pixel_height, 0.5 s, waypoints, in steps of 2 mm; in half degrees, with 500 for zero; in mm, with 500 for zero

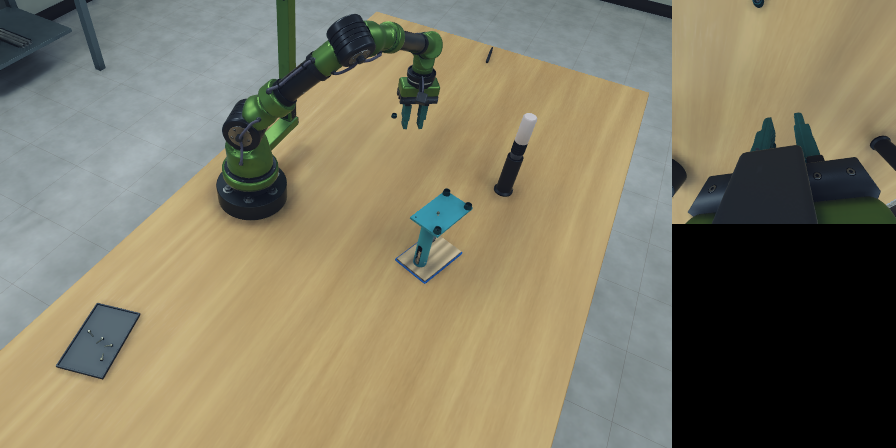R 238 864 1162, -1 100 -1, 100 1 10, 30. Camera 1724, 3 74 68, 100 -4 0

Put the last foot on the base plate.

R396104402500480500500
